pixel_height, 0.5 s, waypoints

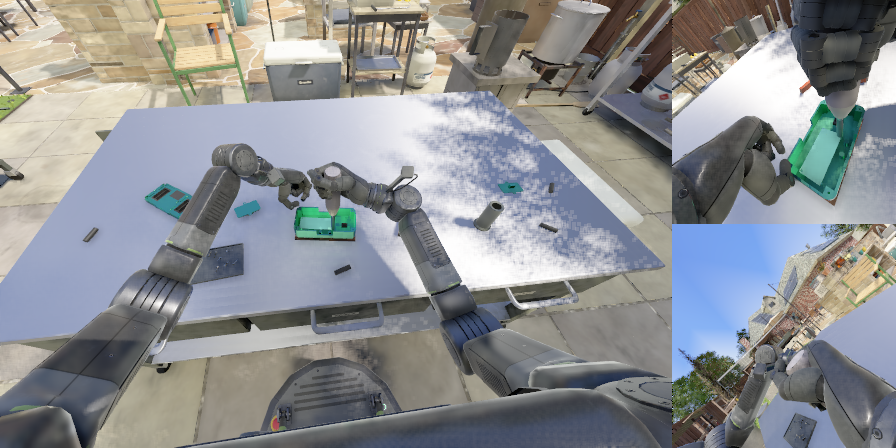R -59 378 378, -88 -9 -46, -44 -20 88, 0, tips 36 64 103, 19 35 75, 6 32 74, -9 28 71, -20 27 68. L -96 526 460, 19 97 -16, -62 -1 -79, 1, tips 18 -35 106, 18 -60 108, 6 -44 72, -10 -41 65, -21 -39 58. Base. Head -7 50. Camera 591, 1 80 60, 100 -1 0

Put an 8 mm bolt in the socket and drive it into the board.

R307175216482499501500t498510493i501507478m500512480r498512479l498513480 L300203065500500500501t500501500i500501500m500500501r500500500l500500500 B500500500
